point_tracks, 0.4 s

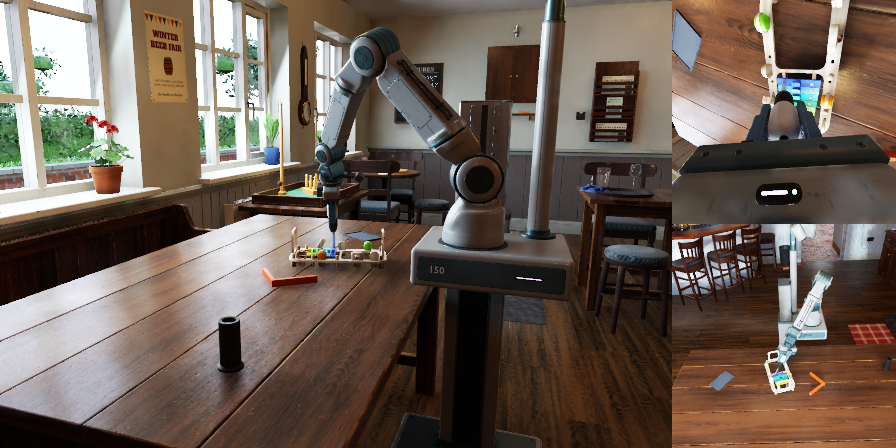R -11 -27 1607, 2 82 57, -3 57 -82, 34. Base. Camera 444, 0 -98 -19
0: (330.4, 181.6, 1.538)
1: (331.9, 209.8, 1.629)
2: (331.2, 219.4, 1.585)
base: (0.000, 0.000, 0.000)

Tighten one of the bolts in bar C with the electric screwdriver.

0: (330.2, 176.9, 1.538)
1: (331.5, 209.1, 1.611)
2: (331.2, 212.4, 1.594)
